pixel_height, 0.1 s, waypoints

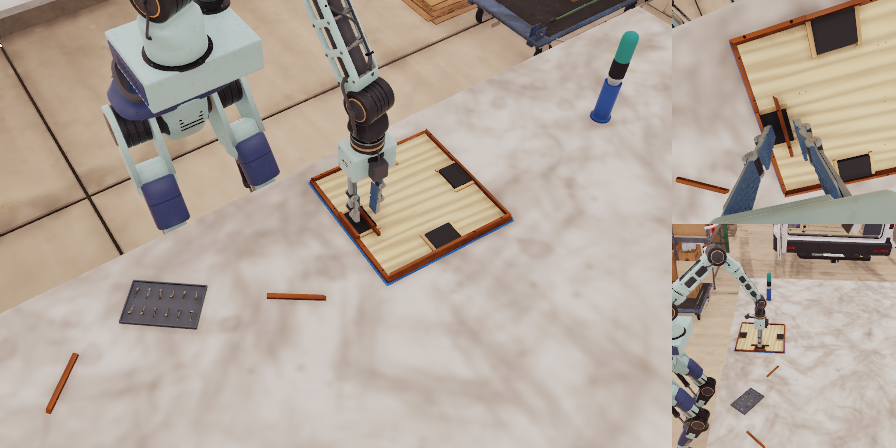R 46 1051 896, 0 100 0, 86 0 50, 35. Base. Camera 1099, -1 78 63, 100 1 0

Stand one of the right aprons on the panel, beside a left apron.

R363209039501501501481 B500500500
